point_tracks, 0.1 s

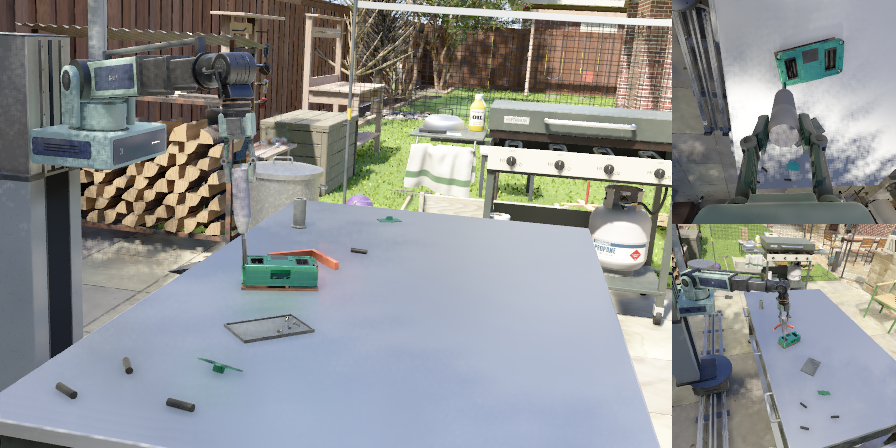R -207 -104 1739, 3 99 16, 100 -2 -6, 37. Base. Camera 555, 5 -97 -23
0: (236.2, 119.0, 1.720)
1: (226.1, 175.3, 1.741)
2: (252.3, 174.6, 1.737)
base: (0.000, 0.000, 0.000)

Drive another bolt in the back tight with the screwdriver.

0: (238.3, 118.2, 1.716)
1: (235.7, 174.3, 1.737)
2: (245.5, 174.2, 1.736)
